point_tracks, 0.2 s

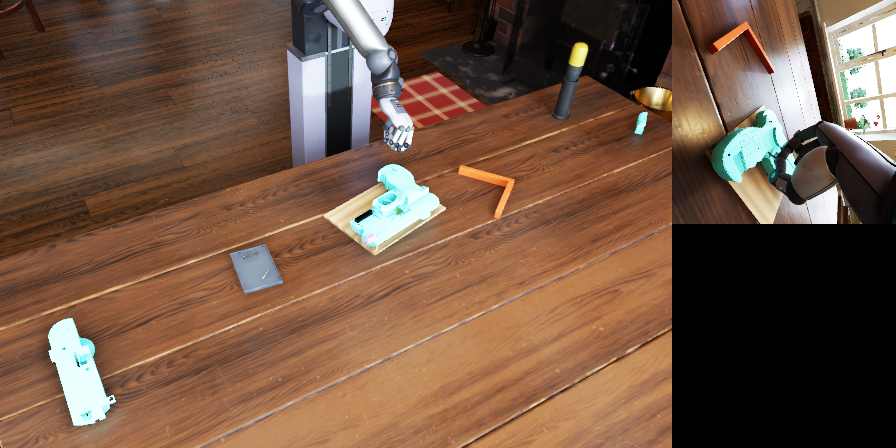R 127 -167 1359, -27 85 45, 66 50 -56, 0, tips 15 35 90, 17 45 91, 5 38 53, -8 36 47. Base. Camera 884, 1 -74 -67
0: (407.9, 99.3, 1.305)
1: (387.8, 147.5, 1.365)
2: (394.1, 151.3, 1.354)
3: (0.015, 0.035, 0.090)
4: (0.017, 0.045, 0.091)
5: (0.005, 0.038, 0.053)
6: (-0.008, 0.036, 0.047)
base: (0.000, 0.000, 0.000)

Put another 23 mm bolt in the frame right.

0: (411.9, 98.7, 1.314)
1: (388.6, 147.8, 1.358)
2: (395.6, 151.3, 1.348)
3: (0.016, 0.038, 0.088)
4: (0.017, 0.042, 0.089)
5: (0.005, 0.038, 0.054)
6: (-0.008, 0.036, 0.048)
